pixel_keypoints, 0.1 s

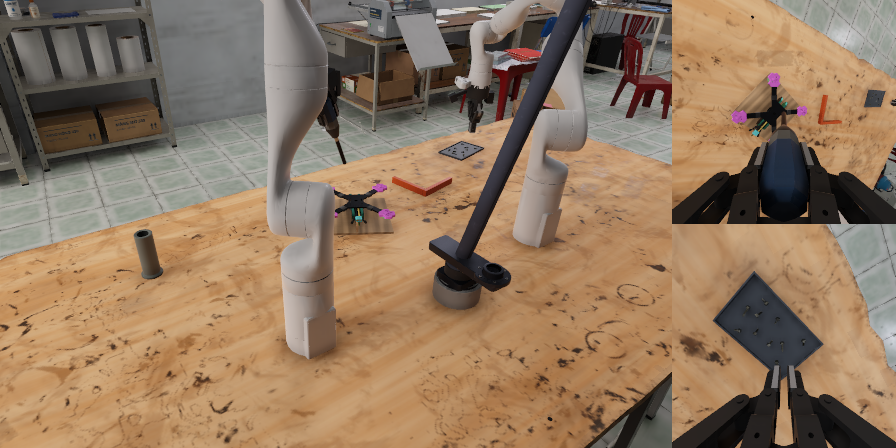R 480 -347 1703, 0 86 51, 0 -51 86, 7. L -20 -265 1154, 27 65 71, 60 -69 40, 34. Camera 1433, 0 -86 -52

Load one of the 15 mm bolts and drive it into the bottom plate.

R640301500635355497634349503 L494267504514322504504339508
